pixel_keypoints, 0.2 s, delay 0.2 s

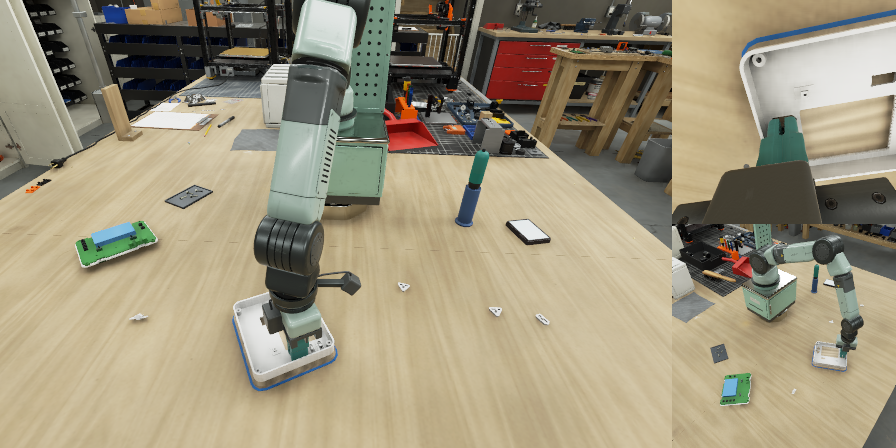R -64 209 579, -2 82 57, -44 -52 74, 4. Camera 534, 2 -82 -57

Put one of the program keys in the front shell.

R458612504464693507460680501
